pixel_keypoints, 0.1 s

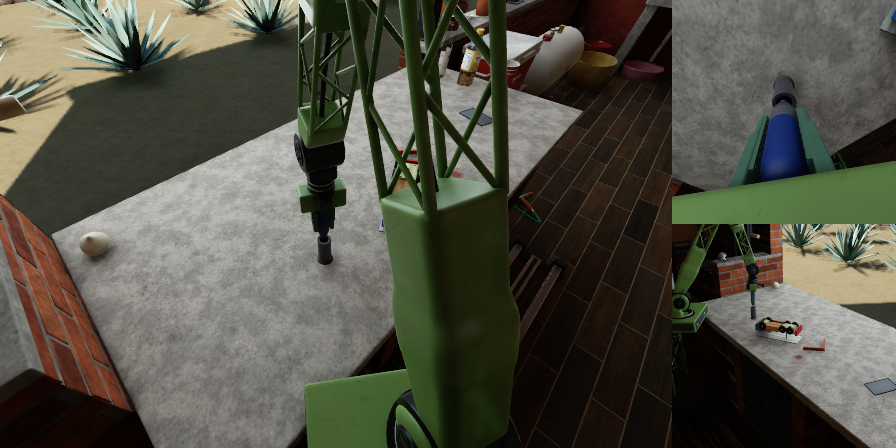R -34 11 798, 1 70 71, 96 -19 18, 32. Base. Head -8 48. Camera 739, 0 -67 -74

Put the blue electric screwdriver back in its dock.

R485462521483512522490511515 E501500
